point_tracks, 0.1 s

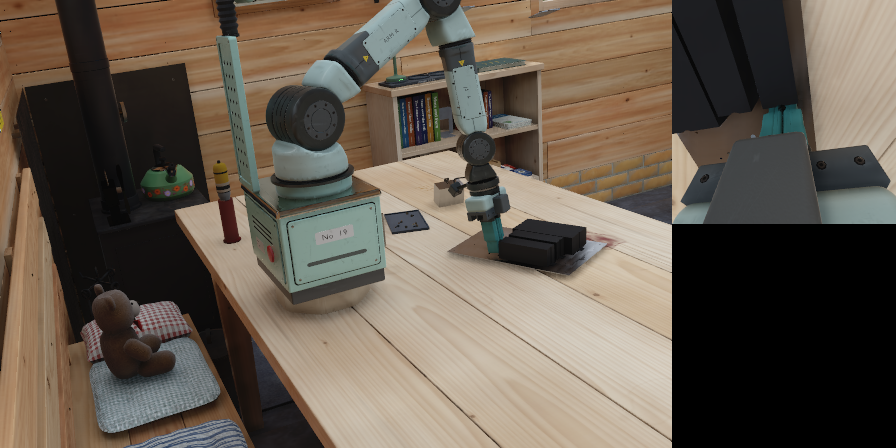R 351 48 1554, 24 95 21, -66 32 -68, 6. Camera 622, -11 -94 -33
0: (484.1, 192.8, 1.528)
1: (498.0, 243.1, 1.563)
2: (491.9, 247.2, 1.545)

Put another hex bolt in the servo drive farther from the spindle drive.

0: (484.7, 193.1, 1.529)
1: (497.9, 243.8, 1.561)
2: (493.2, 247.0, 1.548)
